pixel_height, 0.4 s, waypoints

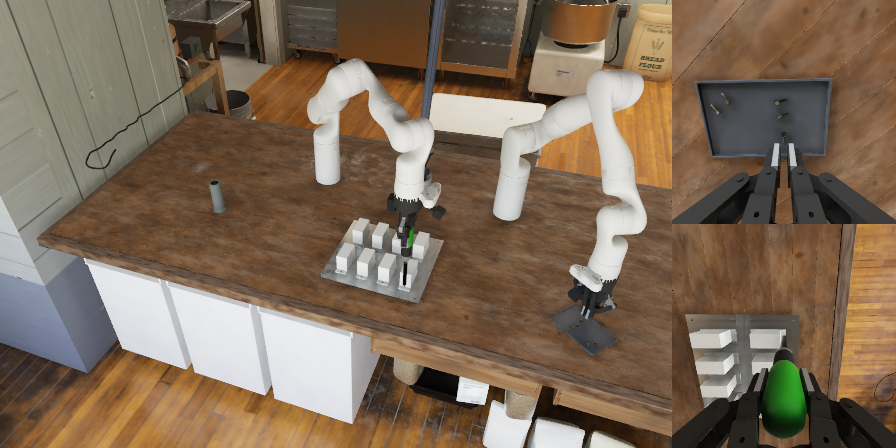R 163 976 1167, 1 100 0, -38 0 -92, 34. L 648 1146 1041, 0 100 0, -47 0 88, 7. Camera 1190, -2 62 78, 100 3 0

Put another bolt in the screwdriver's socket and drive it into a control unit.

R406236207500500500490 L588308045500500500501
